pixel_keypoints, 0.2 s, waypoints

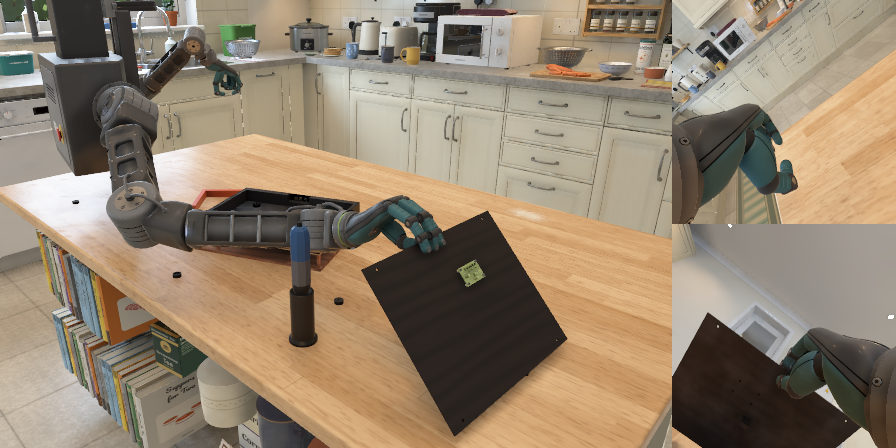R 144 33 826, 68 55 -48, 28 -80 -52, 0, tips 16 45 122, 21 56 125, 4 55 125, -13 54 124. L -385 -455 1969, 0 92 38, -74 26 -62, 16, tips 17 -25 107, 17 -68 107, 6 -43 74, -10 -41 66. Base. Camera 521, -1 -92 -38

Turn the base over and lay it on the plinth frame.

R538467500592539500597523500t501523488i499479490m501492496r500498500 L390257500387310498397308502t500500500i500500500m500500499r500500500 B500500500
